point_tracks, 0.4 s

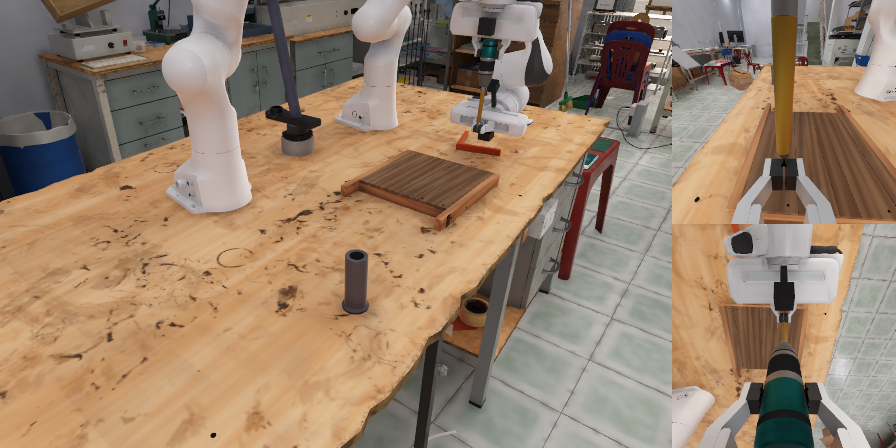R 365 -408 1174, 0 87 50, 80 30 -51, 35. L 368 -246 1274, -59 48 -65, -80 -30 51, 2. Camera 560, 0 -87 -50
0: (496.6, -3.7, 1.114)
1: (477.1, 50.3, 1.188)
2: (499.6, 53.0, 1.160)
10: (495.3, 112.1, 1.352)
11: (473.6, 126.7, 1.279)
12: (481.6, 128.4, 1.268)

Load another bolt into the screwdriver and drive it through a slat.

0: (496.7, -4.2, 1.114)
1: (484.2, 50.7, 1.179)
2: (492.4, 51.7, 1.168)
10: (496.7, 109.1, 1.347)
11: (474.8, 123.5, 1.275)
12: (483.3, 125.3, 1.264)
